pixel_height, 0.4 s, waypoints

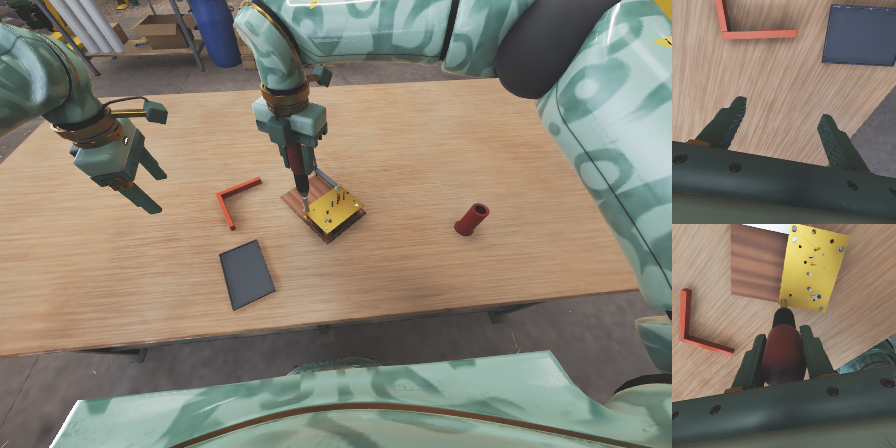R -74 313 343, 0 100 0, 91 0 -41, 35. L -350 330 290, 0 100 0, 29 0 -96, 80. Base. Camera 512, 0 84 54, 100 0 0

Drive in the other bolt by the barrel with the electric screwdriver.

R298165194499501500490 L155189182 B500500500
